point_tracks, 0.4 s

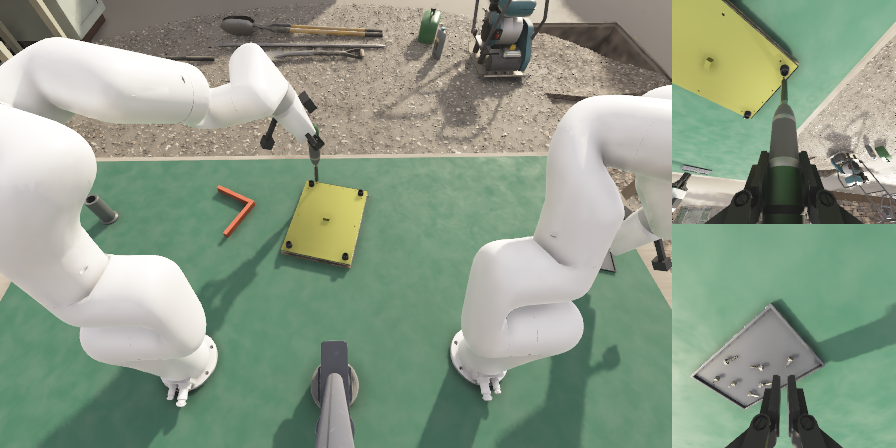R 684 55 847, -8 41 91, -81 51 -30, 7. L -60 -225 850, 42 32 85, -43 -75 50, 30. Camera 795, 0 -55 -84
0: (641.8, 225.4, 0.738)
1: (601.7, 241.4, 0.851)
2: (595.8, 247.0, 0.842)
10: (286.9, 108.0, 0.748)
11: (308.2, 130.7, 0.863)
12: (315.8, 142.6, 0.838)

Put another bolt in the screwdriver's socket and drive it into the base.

0: (641.3, 227.5, 0.736)
1: (601.4, 242.0, 0.851)
2: (593.0, 245.4, 0.845)
10: (287.0, 108.6, 0.750)
11: (310.4, 134.8, 0.857)
12: (313.4, 139.7, 0.847)
